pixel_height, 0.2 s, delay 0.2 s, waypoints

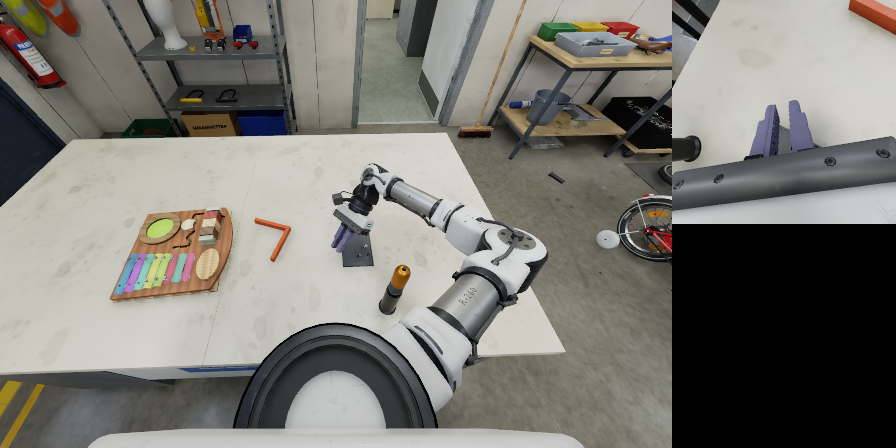R 5 616 398, -46 72 -51, -64 13 76, 13. Base. Head 0 52. Camera 685, 0 79 62, 100 0 0

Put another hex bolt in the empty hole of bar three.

R366239069497522524500 B500500500 E495500
